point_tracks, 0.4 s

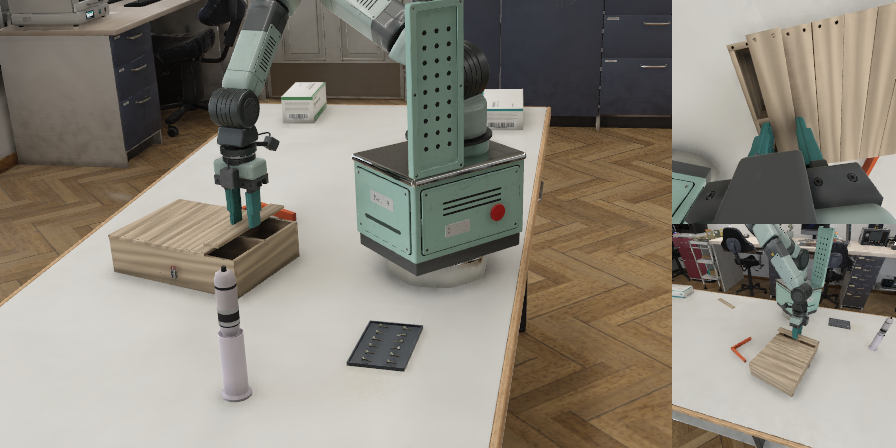R -178 -10 1833, 5 93 37, -86 -14 49, 34. Camera 772, -5 -93 -37
0: (238.5, 159.6, 1.788)
1: (255.4, 219.7, 1.820)
2: (233.2, 215.8, 1.846)

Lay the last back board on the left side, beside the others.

0: (238.6, 164.3, 1.791)
1: (254.0, 224.0, 1.824)
2: (234.6, 220.6, 1.847)
